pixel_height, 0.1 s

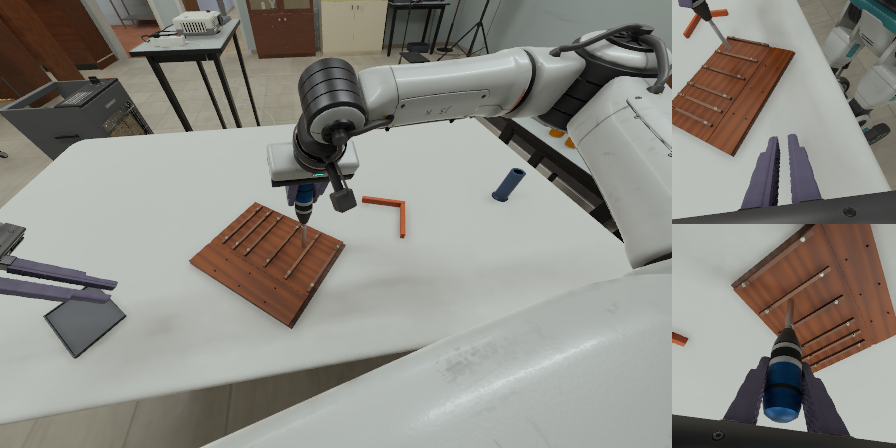R -71 325 344, -26 88 40, -94 -13 -32, 37. L -401 371 158, 64 77 10, 6 8 -100, 12. Base. Head -20 50. Camera 504, 0 77 64, 100 0 0

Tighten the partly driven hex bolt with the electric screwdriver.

R307189186511508492490 L102291133 B500500500
